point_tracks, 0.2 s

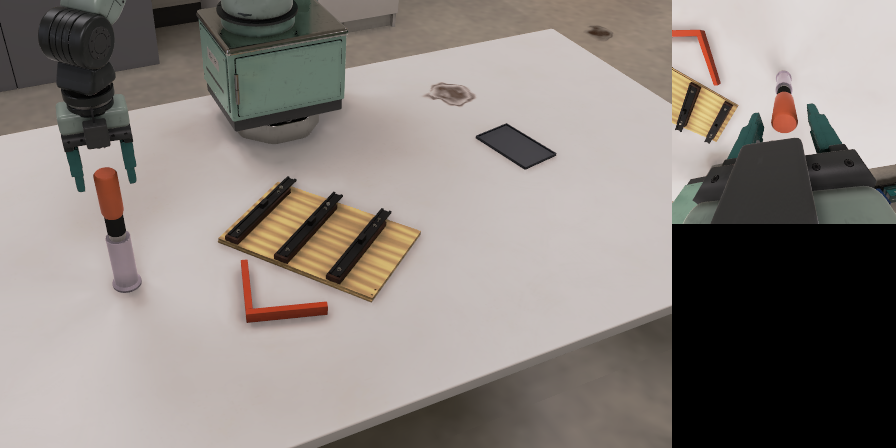R -347 -72 1135, -2 78 63, -95 19 -27, 64. Camera 884, 2 -78 -63
0: (90.2, 105.5, 1.060)
1: (133.0, 170.7, 1.147)
2: (75.8, 180.1, 1.124)

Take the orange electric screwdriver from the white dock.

0: (93.1, 121.8, 1.076)
1: (135.0, 184.9, 1.162)
2: (78.6, 194.4, 1.140)
